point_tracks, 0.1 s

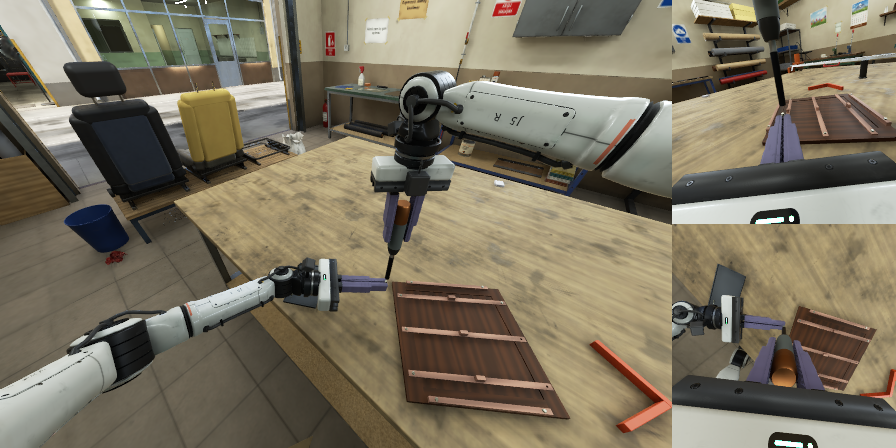R 129 23 479, 0 78 62, 100 -3 4, 30. L 120 159 588, 99 6 11, 5 62 -78, 2. Base. Camera 1334, 0 -78 -62
0: (406.7, 183.5, 0.404)
1: (383.9, 233.9, 0.478)
2: (407.1, 233.2, 0.480)
10: (335.2, 282.5, 0.574)
11: (381.5, 287.2, 0.579)
12: (379.7, 280.3, 0.596)
base: (0.000, 0.000, 0.000)

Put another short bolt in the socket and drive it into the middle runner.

0: (406.8, 183.1, 0.403)
1: (390.9, 233.4, 0.478)
2: (400.3, 233.1, 0.478)
10: (335.2, 282.7, 0.571)
11: (381.7, 287.2, 0.577)
12: (380.0, 280.7, 0.593)
